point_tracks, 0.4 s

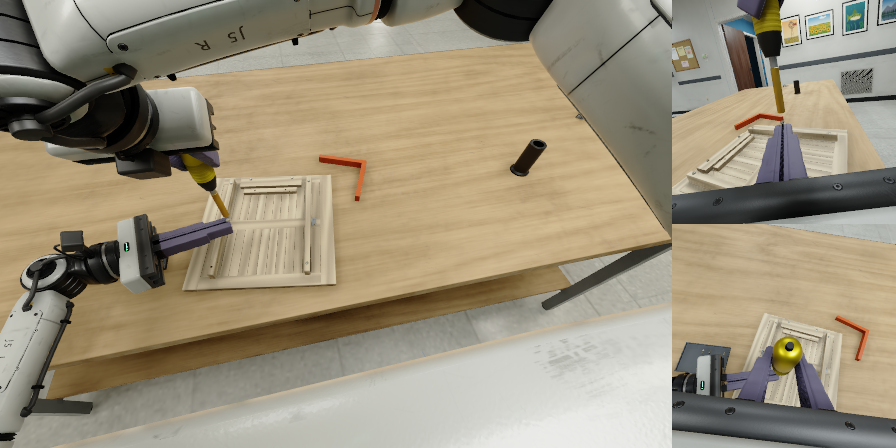R -201 -93 401, -11 -2 99, 98 -14 10, 32. L -211 5 526, 89 -31 34, 45 73 -51, 2. Base. Head -12 55. Camera 540, 0 -57 -82
0: (149.8, 133.9, 0.281)
1: (177.3, 160.9, 0.398)
2: (214.8, 156.5, 0.403)
10: (153.4, 247.2, 0.485)
11: (225.1, 229.9, 0.520)
12: (222.3, 221.5, 0.531)
base: (0.000, 0.000, 0.000)
head: (-0.210, 0.959)

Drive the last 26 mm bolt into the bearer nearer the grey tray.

0: (149.9, 135.6, 0.282)
1: (189.0, 160.5, 0.401)
2: (203.3, 158.8, 0.403)
10: (153.6, 247.6, 0.485)
11: (225.0, 229.6, 0.521)
12: (222.4, 221.9, 0.531)
